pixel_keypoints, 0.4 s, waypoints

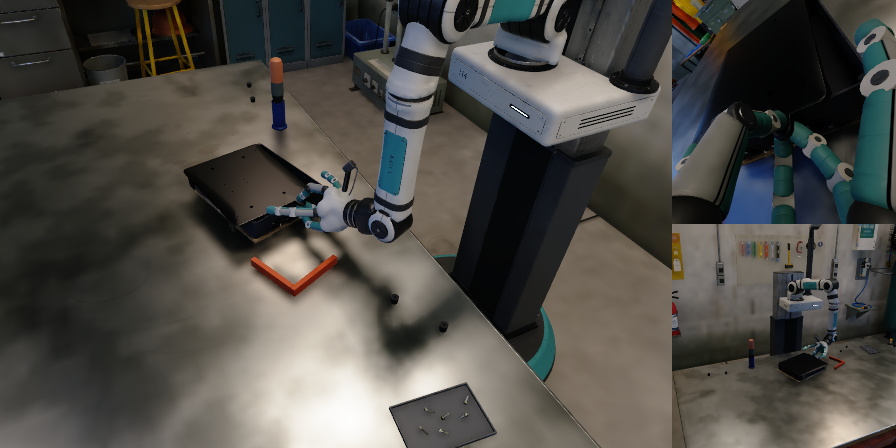R -77 -49 1150, -74 -17 65, 22 86 47, 4, tips 0 -10 144, 90 -29 145, 6 8 144, -7 8 144, -89 -29 145. Base. Camera 773, 2 -76 -65

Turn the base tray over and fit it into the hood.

R504471493465455495466465493t500516489i500500501m490487489r510486489l499500499 B500500500
